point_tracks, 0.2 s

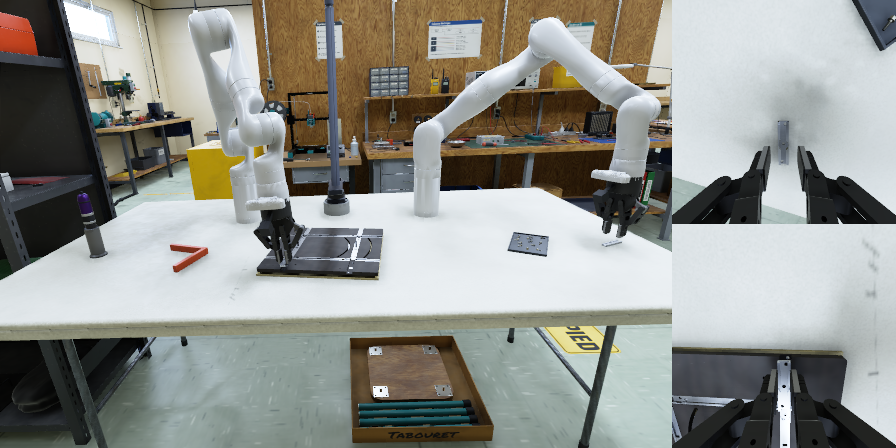R -134 75 943, 11 94 32, -98 5 19, 13. L 771 9 1027, 5 94 33, -36 -29 89, 30. Camera 430, -4 -94 -33
0: (274.6, 207.7, 0.904)
1: (288.5, 252.5, 0.940)
2: (276.2, 252.9, 0.946)
10: (622.6, 183.7, 0.988)
11: (604.5, 223.5, 1.050)
12: (623.1, 228.9, 1.005)

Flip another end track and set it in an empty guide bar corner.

0: (274.7, 208.9, 0.905)
1: (287.7, 253.6, 0.941)
2: (277.2, 254.0, 0.946)
10: (621.9, 186.6, 0.991)
11: (604.0, 226.2, 1.052)
12: (622.4, 231.6, 1.008)
